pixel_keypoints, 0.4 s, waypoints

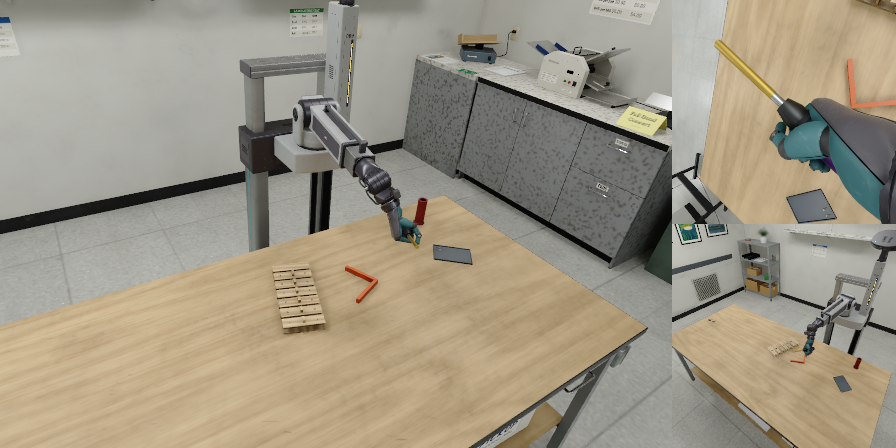R 277 46 1478, 92 38 12, -38 92 4, 0, tips 34 65 102, 19 32 74, 5 29 74, -8 26 68, -20 28 66. Base. Camera 1815, 6 -83 -55

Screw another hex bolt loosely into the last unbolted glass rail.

R565494489592514515590523511t498503498i502499495m500500500r499501495l503501486 B500500500
